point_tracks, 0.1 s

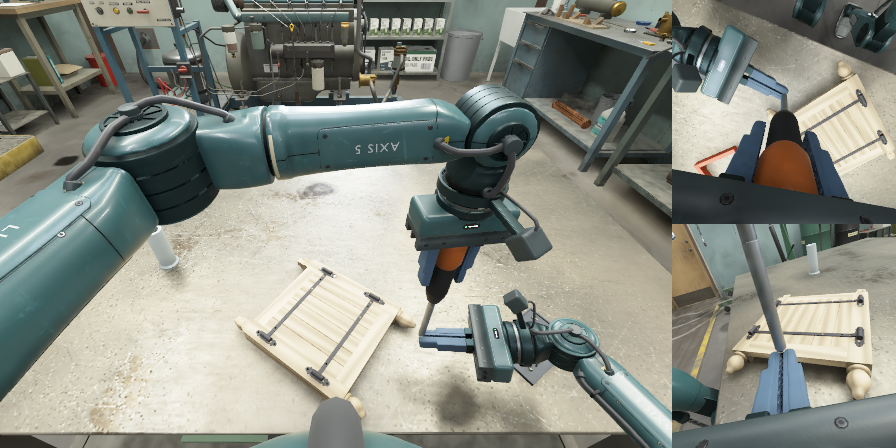R 154 196 526, -96 7 29, 18 -65 74, 2. L 144 68 421, 0 76 65, -99 8 -9, 37. Base. Head 0 41. Camera 587, 0 -75 -66
0: (503.2, 340.9, 0.492)
1: (425.3, 343.8, 0.518)
2: (424.9, 332.0, 0.535)
10: (464.1, 202.0, 0.343)
11: (420.2, 274.6, 0.418)
12: (460.3, 270.5, 0.424)
base: (0.000, 0.000, 0.000)
head: (0.000, 0.716)

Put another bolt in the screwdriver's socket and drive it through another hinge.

0: (504.5, 340.0, 0.490)
1: (426.3, 342.4, 0.517)
2: (425.8, 331.6, 0.532)
10: (464.4, 201.5, 0.342)
11: (423.8, 274.0, 0.418)
12: (457.1, 270.6, 0.422)
